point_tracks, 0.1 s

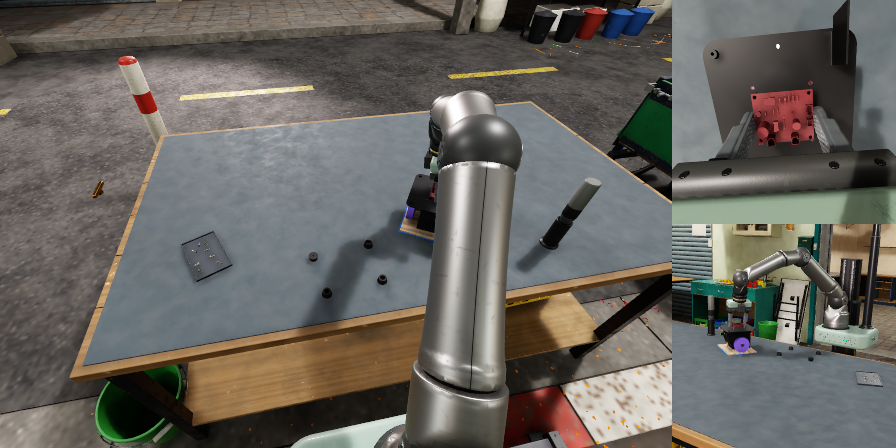R 288 -92 871, 16 73 66, -37 67 -65, 62. Base. Camera 683, 0 -70 -71
0: (442.8, 151.2, 0.791)
1: (442.0, 181.1, 0.897)
2: (437.3, 198.9, 0.844)
base: (0.000, 0.000, 0.000)

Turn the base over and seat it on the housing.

0: (442.5, 152.2, 0.793)
1: (442.4, 179.9, 0.906)
2: (436.3, 202.0, 0.840)
